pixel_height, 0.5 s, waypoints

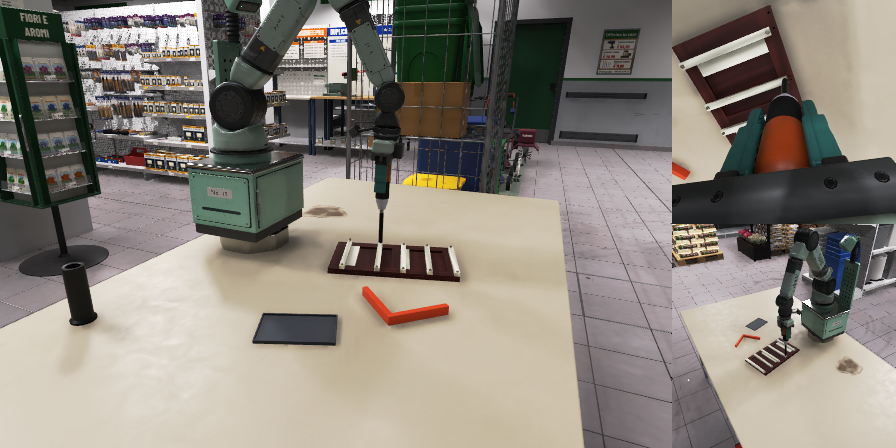R 120 269 1111, -5 100 3, 30 -1 95, 36. Camera 450, 0 32 95, 100 0 0

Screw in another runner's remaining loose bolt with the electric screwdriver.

R381186179499500500465
